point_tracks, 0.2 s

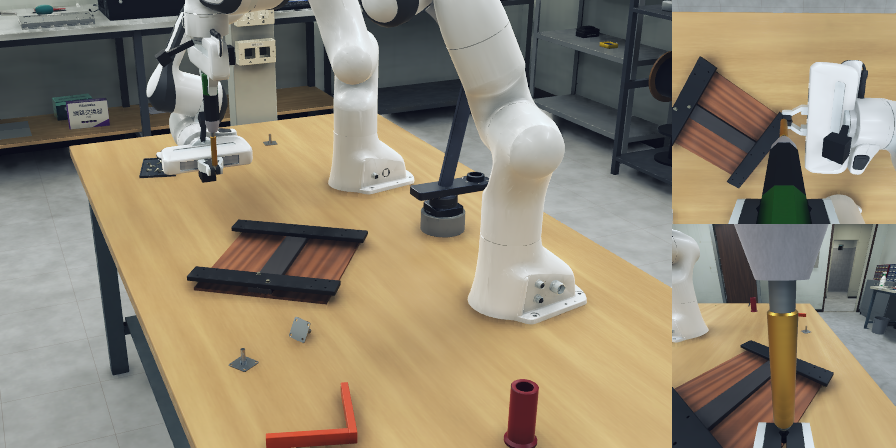R -265 -118 1914, 37 48 -80, -93 16 -34, 3. L -264 -286 1833, -1 92 39, -38 -36 85, 29. Camera 789, -1 -92 -39
0: (199.3, 146.2, 2.010)
1: (218.3, 168.0, 1.918)
2: (208.0, 169.4, 1.910)
10: (205.9, 27.5, 1.787)
11: (205.5, 82.9, 1.854)
12: (211.6, 88.3, 1.812)

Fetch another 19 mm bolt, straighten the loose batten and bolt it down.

0: (199.1, 145.8, 2.009)
1: (218.2, 167.4, 1.917)
2: (207.7, 168.8, 1.909)
10: (205.7, 30.1, 1.789)
11: (207.3, 87.0, 1.844)
12: (209.8, 89.2, 1.827)
